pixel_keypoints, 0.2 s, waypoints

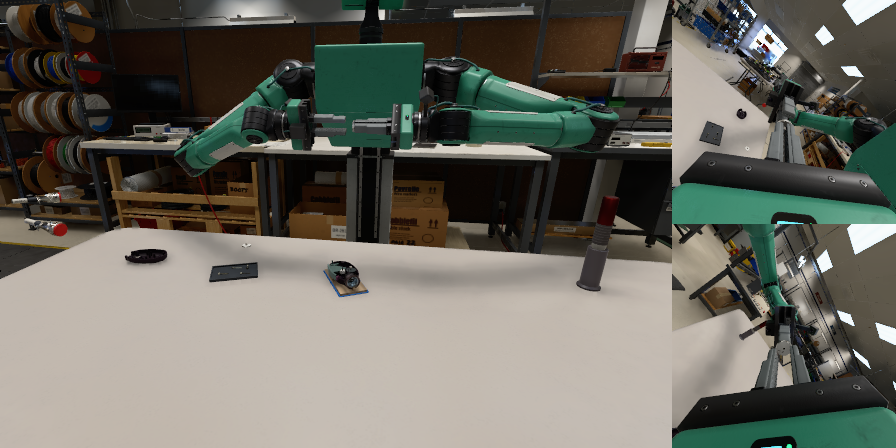R 12 -232 840, 99 5 -16, -6 -78 -62, 18. L 56 -228 831, -99 -5 16, 14 -79 60, 4. Base. Camera 1170, 0 -95 -33

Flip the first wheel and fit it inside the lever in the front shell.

R457352498506361494505343502 L575353500523349497522357503 B500500500
